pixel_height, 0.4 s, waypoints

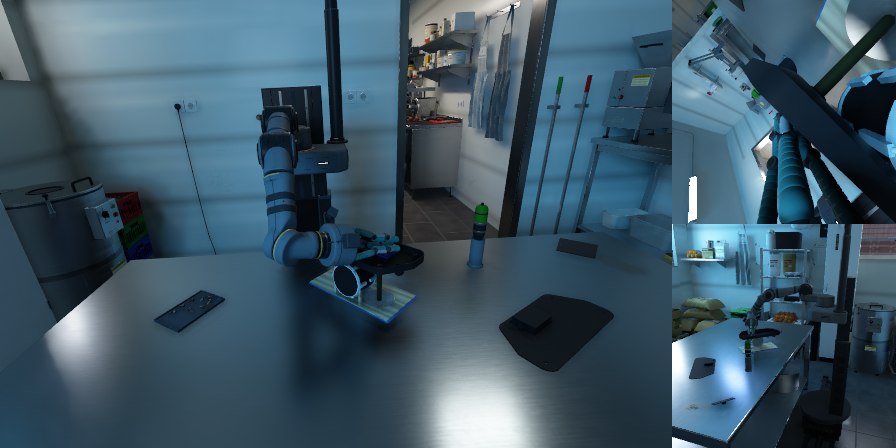R 130 369 760, 87 24 44, -22 97 -11, 12. Base. Camera 512, -2 37 93, 100 5 0

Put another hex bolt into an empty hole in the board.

R392245138500500500495 B500500500
